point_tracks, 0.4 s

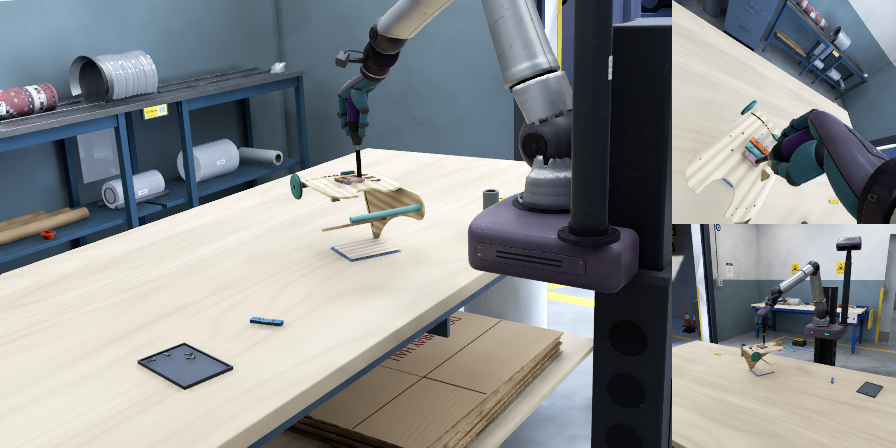R 43 -207 1878, 7 95 30, -59 -20 78, 26, tips 15 25 124, 21 66 125, 3 66 125, -12 61 122, -28 62 109. Base. Camera 622, -6 -96 -28
0: (351.1, 74.0, 1.842)
1: (360.9, 130.0, 1.860)
2: (348.3, 127.6, 1.895)
3: (0.015, 0.025, 0.124)
4: (0.021, 0.066, 0.125)
5: (0.003, 0.066, 0.125)
6: (-0.012, 0.061, 0.122)
7: (-0.028, 0.062, 0.109)
base: (0.000, 0.000, 0.000)

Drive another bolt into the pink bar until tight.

0: (351.3, 76.5, 1.843)
1: (359.2, 132.0, 1.866)
2: (350.6, 130.3, 1.891)
3: (0.018, 0.059, 0.111)
4: (0.020, 0.045, 0.118)
5: (0.005, 0.055, 0.121)
7: (-0.027, 0.062, 0.109)
